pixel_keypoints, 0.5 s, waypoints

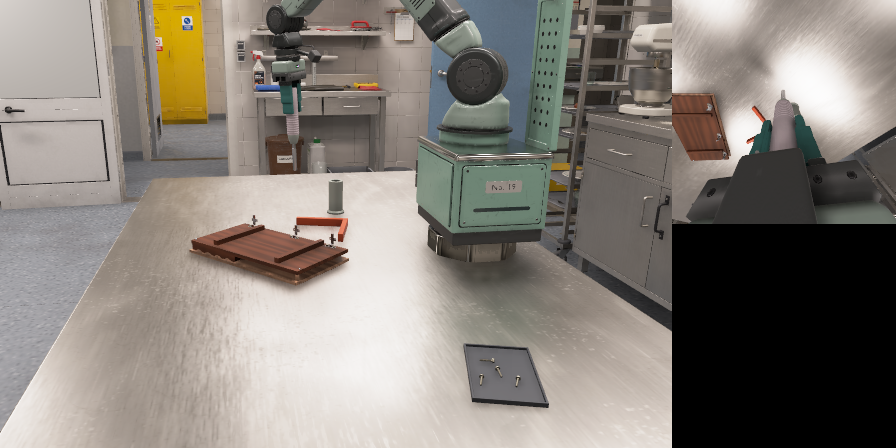R -116 -307 1568, 6 95 31, 42 -31 85, 32. Camera 443, 0 -96 -29

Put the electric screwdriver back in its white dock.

R499264493498334500502333483
